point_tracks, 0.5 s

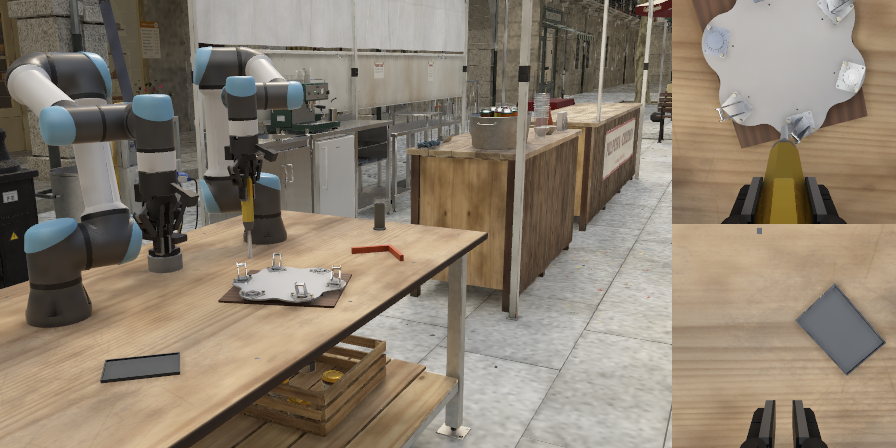R -358 37 1393, 1 98 22, -51 20 -84, 12. L -237 -89 1803, 3 97 24, -44 23 -87, 29. Camera 576, -2 -97 -23
0: (157.5, 183.4, 1.367)
1: (167.0, 239.2, 1.407)
2: (155.8, 242.6, 1.380)
10: (243.4, 144.7, 1.774)
11: (240.8, 191.4, 1.782)
12: (251.1, 187.9, 1.824)

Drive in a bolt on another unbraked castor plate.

0: (157.3, 183.4, 1.367)
1: (167.0, 239.2, 1.407)
2: (155.8, 242.6, 1.380)
10: (242.8, 146.7, 1.770)
11: (241.5, 192.9, 1.783)
12: (248.9, 190.5, 1.814)
